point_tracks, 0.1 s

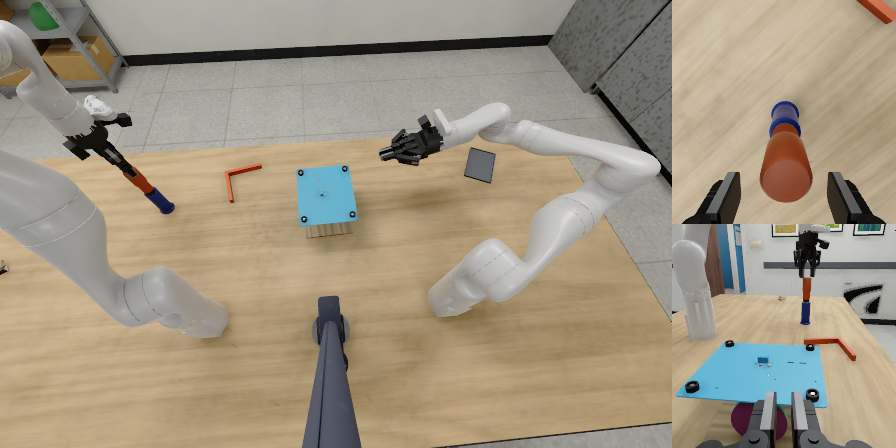R 153 -205 802, -96 28 5, -22 -86 46, 10. L -578 -158 748, 1 45 89, 80 54 -28, 58. Camera 807, 0 -47 -88
0: (427.7, 140.4, 0.796)
1: (389.0, 156.3, 0.795)
2: (385.8, 148.7, 0.809)
10: (85.7, 131.7, 0.641)
11: (130.3, 171.7, 0.737)
12: (113.7, 158.0, 0.759)

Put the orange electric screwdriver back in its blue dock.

0: (427.6, 140.4, 0.796)
1: (389.0, 156.2, 0.795)
2: (385.8, 148.6, 0.809)
10: (77.6, 123.4, 0.621)
11: (124.6, 165.7, 0.717)
12: (107.8, 151.9, 0.739)
